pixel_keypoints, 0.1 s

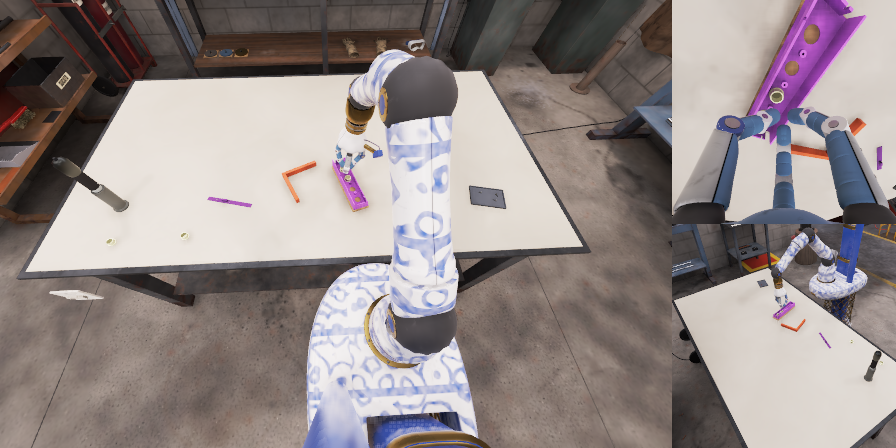R 35 -191 814, -13 51 85, -93 24 -28, 12, tips 0 -14 147, 12 7 146, -12 7 146. Base. Camera 701, 0 -48 -88

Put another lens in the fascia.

R516368500515411502504414498t500499500i500500500m500500500 B500503500
